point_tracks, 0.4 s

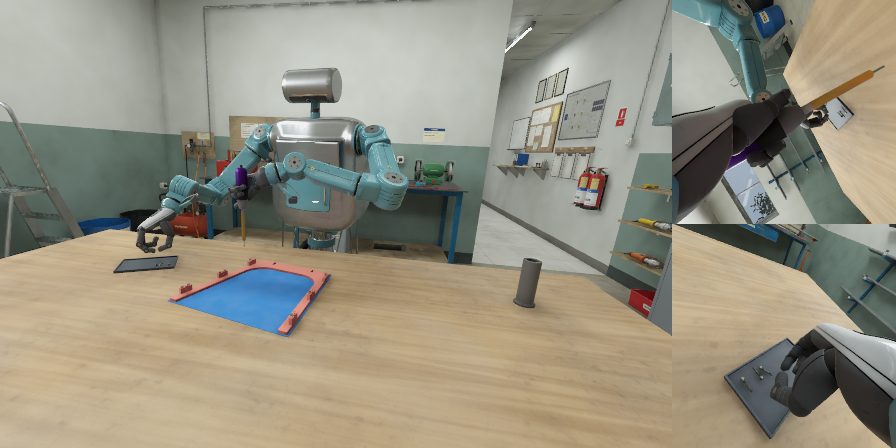R -528 88 900, 14 99 0, -76 11 -64, 0, tips 17 37 106, 19 57 108, 6 44 74. L -314 -73 863, -66 49 -56, 70 14 -70, 0, tips 66 -95 79, 21 -30 75, 5 -27 63. Base. Camera 353, 4 -97 -24
0: (150.5, 212.4, 0.900)
1: (160.1, 252.1, 0.907)
2: (152.4, 253.3, 0.894)
3: (0.017, 0.037, 0.106)
4: (0.019, 0.057, 0.108)
5: (0.006, 0.044, 0.074)
10: (258.2, 179.6, 0.930)
11: (225.6, 197.4, 0.855)
12: (222.5, 196.8, 0.870)
13: (0.066, -0.095, 0.079)
14: (0.021, -0.030, 0.075)
15: (0.005, -0.027, 0.063)
base: (0.000, 0.000, 0.000)

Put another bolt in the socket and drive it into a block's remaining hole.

0: (150.7, 212.3, 0.900)
1: (160.2, 251.9, 0.907)
2: (152.5, 253.1, 0.894)
3: (0.017, 0.037, 0.107)
4: (0.018, 0.057, 0.108)
5: (0.006, 0.043, 0.074)
10: (259.7, 179.8, 0.927)
11: (227.2, 197.9, 0.853)
12: (224.0, 197.3, 0.867)
13: (0.065, -0.095, 0.080)
14: (0.022, -0.030, 0.067)
15: (0.006, -0.032, 0.057)
